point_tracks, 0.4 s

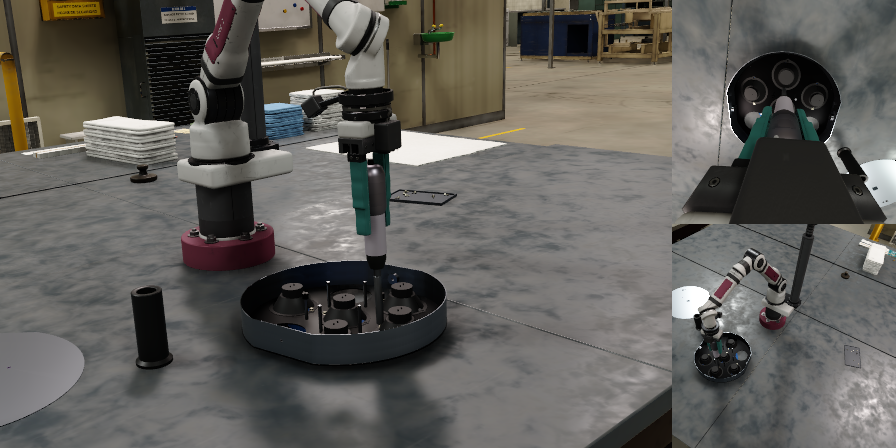R 50 -4 1025, 7 96 28, -60 26 -76, 35. Camera 435, -5 -96 -27
0: (367.1, 130.5, 0.991)
1: (383.9, 214.9, 1.046)
2: (360.5, 225.8, 1.004)

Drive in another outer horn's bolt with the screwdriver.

0: (366.2, 131.1, 0.991)
1: (375.0, 219.1, 1.031)
2: (366.5, 222.9, 1.016)
